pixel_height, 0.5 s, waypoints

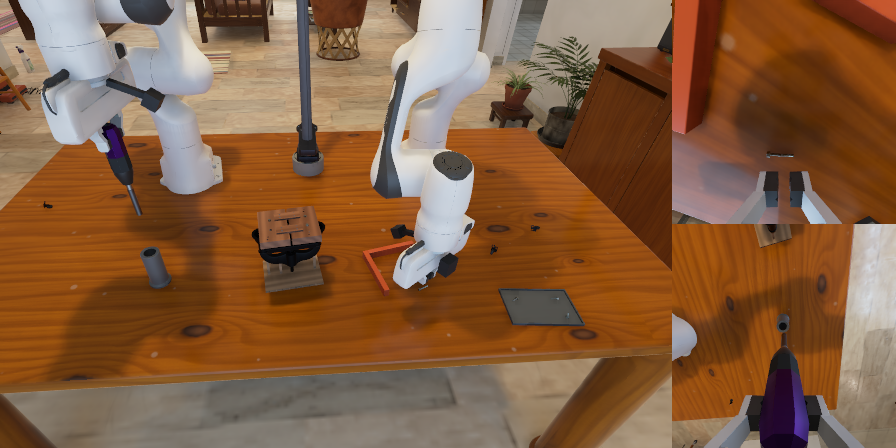R -380 311 614, 1 100 0, -3 0 -100, 32. L 207 629 602, 0 100 0, 76 0 65, 9. Camera 669, 1 63 78, 100 -1 0

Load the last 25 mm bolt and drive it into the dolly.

R107136360500500500491 L426274041501460499500
